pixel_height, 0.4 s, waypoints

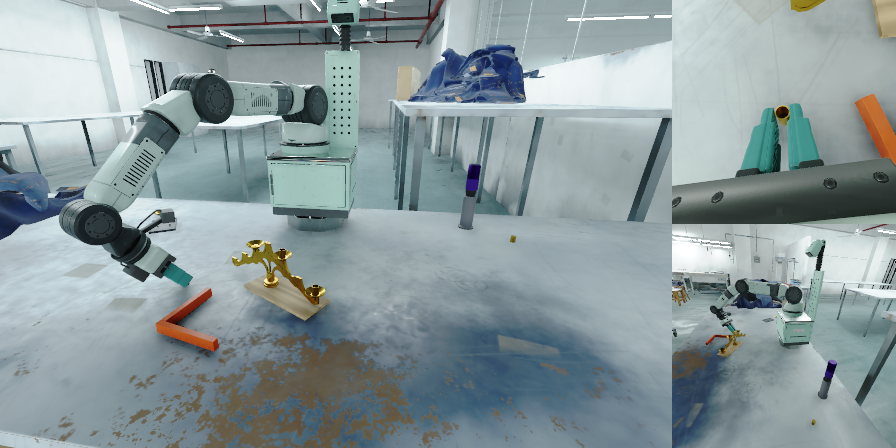R -348 378 635, 35 80 49, 82 -1 -57, 14. Camera 401, 0 36 93, 100 0 0

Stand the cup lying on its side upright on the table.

R180277023500500500497
